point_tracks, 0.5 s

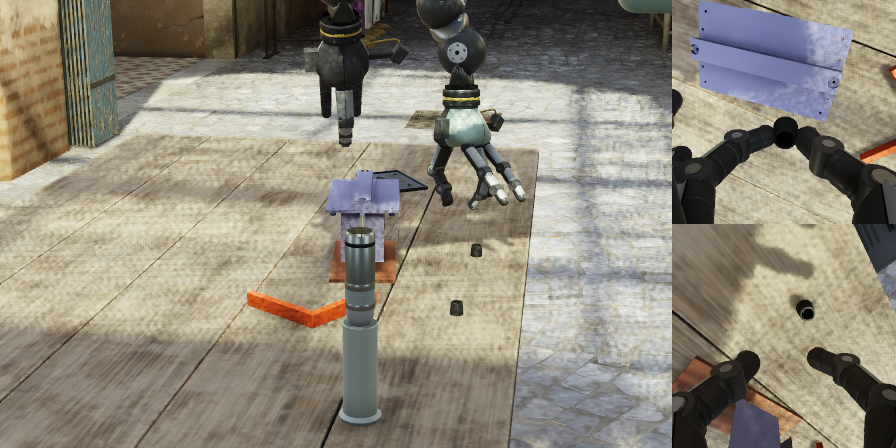R 201 -42 1772, 1 98 18, 71 12 -69, 34, tips 0 -27 145, 23 102 129, 0 25 146, -23 103 129. L 13 -138 1629, 3 85 52, 6 52 -85, 12, tips 0 17 144, 23 -77 145, 0 -13 145, -23 -77 145. Camera 568, -1 -96 -29
0: (460.1, 122.6, 1.750)
1: (446.6, 195.1, 1.791)
2: (472.8, 198.5, 1.754)
3: (0.000, -0.027, 0.145)
4: (0.023, 0.102, 0.129)
5: (0.000, 0.025, 0.146)
6: (-0.023, 0.103, 0.129)
10: (341.0, 54.6, 1.567)
11: (344.2, 134.8, 1.616)
12: (342.8, 125.1, 1.643)
13: (0.000, 0.017, 0.144)
14: (0.023, -0.077, 0.145)
15: (0.000, -0.013, 0.145)
16: (-0.023, -0.077, 0.145)

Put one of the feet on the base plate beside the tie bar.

0: (478.1, 151.1, 1.731)
1: (462.1, 220.6, 1.783)
2: (489.9, 226.9, 1.749)
6: (-0.023, 0.102, 0.129)
10: (325.6, 104.3, 1.594)
11: (332.7, 185.2, 1.622)
12: (328.5, 182.0, 1.640)
13: (0.000, 0.009, 0.141)
15: (0.000, -0.001, 0.140)
16: (-0.023, -0.078, 0.145)
